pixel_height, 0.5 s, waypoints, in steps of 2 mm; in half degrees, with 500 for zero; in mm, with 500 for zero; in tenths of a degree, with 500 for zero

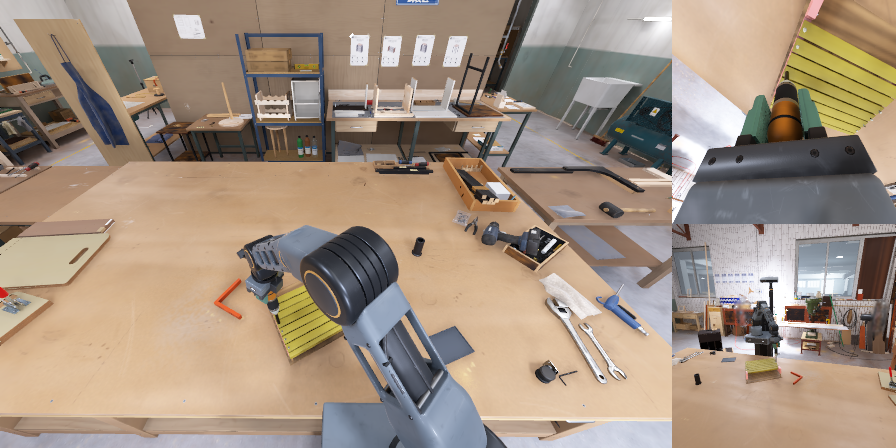R -204 619 420, -14 99 8, 47 0 88, 35. Base. Camera 1620, 0 65 76, 100 0 0

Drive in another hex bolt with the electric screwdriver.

R266291502500500500490
